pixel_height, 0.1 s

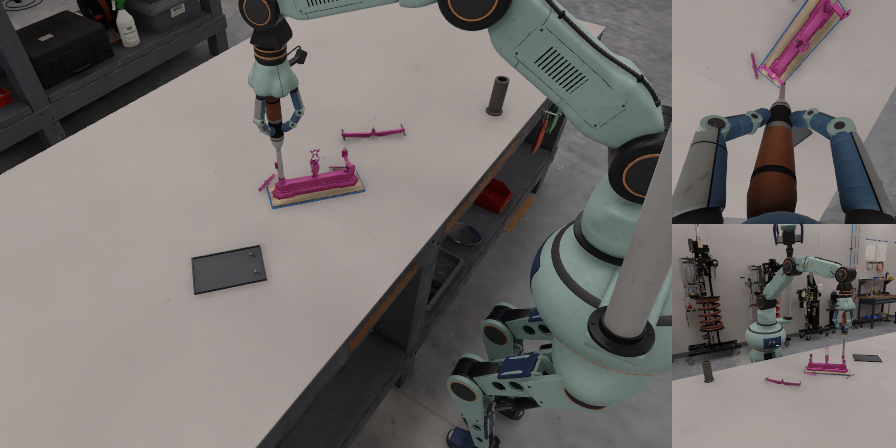R -124 610 854, -2 100 -1, 44 0 -90, 22, tips 0 -25 145, 15 7 144, -14 7 144. Base. Camera 836, 0 73 69, 100 1 0

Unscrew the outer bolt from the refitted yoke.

R275123232500508500485t498530482i483487488m526475475
